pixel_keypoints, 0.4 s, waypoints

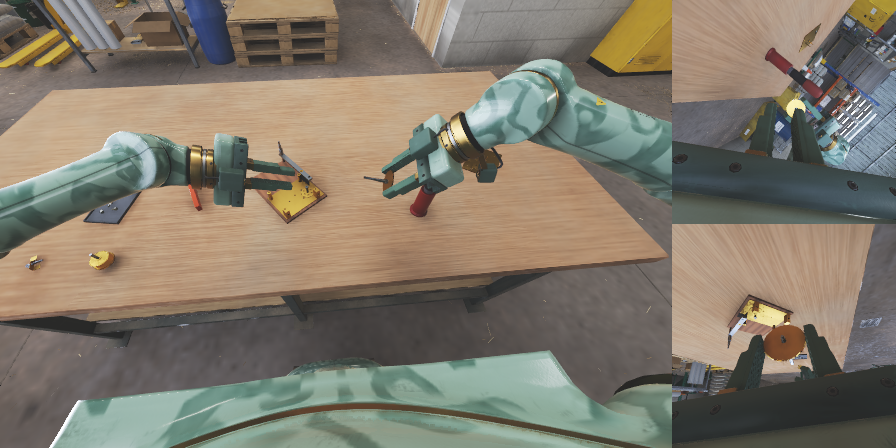R 104 -82 429, -59 31 74, -5 91 -42, 44. L -94 -87 427, 89 3 46, 27 -84 -48, 18. Base. Camera 511, 0 -54 -84

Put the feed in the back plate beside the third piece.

R558388568503410515504447546 L379418500 B500500500
